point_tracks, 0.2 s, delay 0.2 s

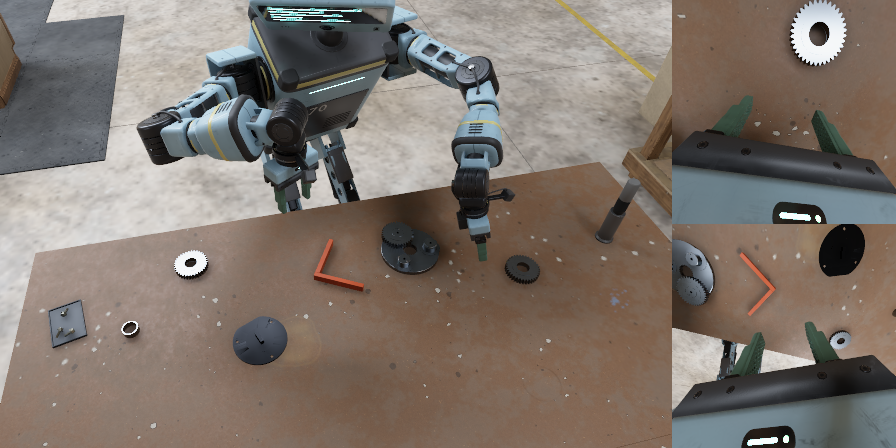R -93 -53 1141, 0 69 73, -74 49 -46, 57. L 371 50 1331, 27 69 67, -1 70 -71, 83. Base. Camera 1078, -1 -69 -73
0: (289.6, 156.7, 1.054)
1: (306.5, 190.8, 1.159)
2: (279.6, 207.3, 1.123)
10: (474.3, 209.4, 1.250)
11: (482.2, 257.2, 1.294)
12: (474.7, 228.1, 1.368)
base: (0.000, 0.000, 0.000)

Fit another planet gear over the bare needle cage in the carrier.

0: (289.7, 156.7, 1.054)
1: (306.6, 190.8, 1.159)
2: (279.7, 207.3, 1.124)
10: (501.8, 217.9, 1.248)
11: (514.4, 268.3, 1.276)
12: (513.2, 234.0, 1.358)
